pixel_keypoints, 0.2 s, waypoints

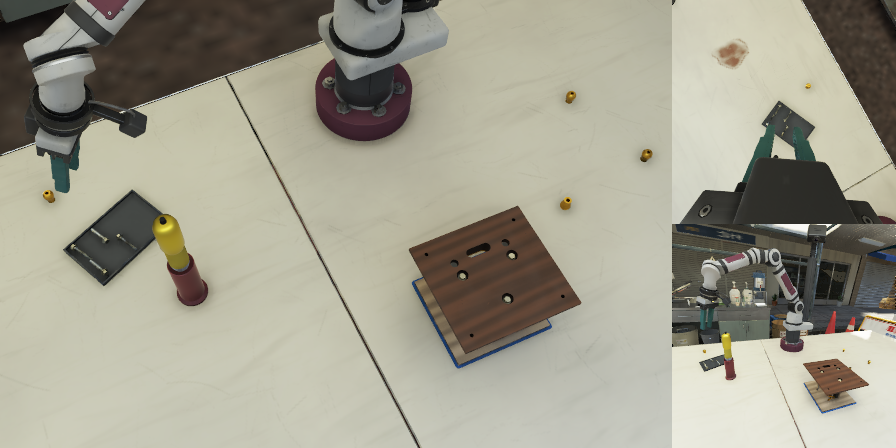R -360 -68 947, -29 44 85, 15 -86 49, 26. Camera 1005, 0 -49 -87

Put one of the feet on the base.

R215351548213442543225402542
